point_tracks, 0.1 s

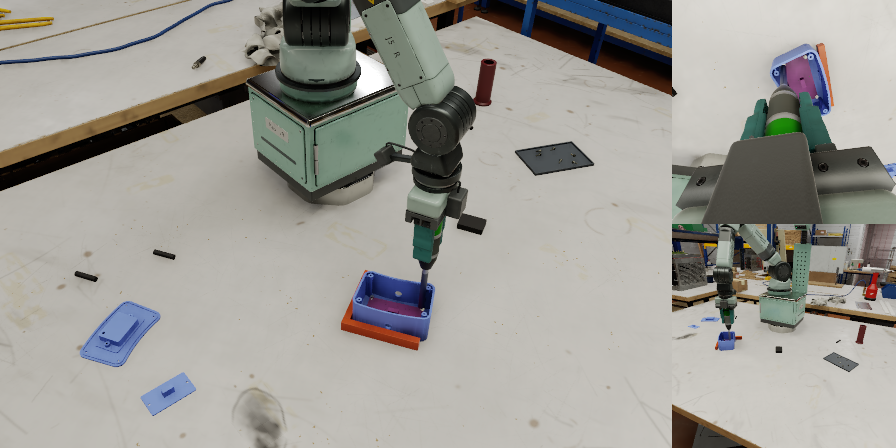R 143 32 974, 1 76 65, -46 58 -67, 35. Camera 816, 0 -76 -65
0: (434.2, 181.5, 0.896)
1: (433.2, 233.2, 0.992)
2: (420.4, 254.3, 0.955)

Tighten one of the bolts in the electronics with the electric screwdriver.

0: (435.6, 181.5, 0.896)
1: (430.3, 239.9, 0.980)
2: (425.6, 247.6, 0.967)
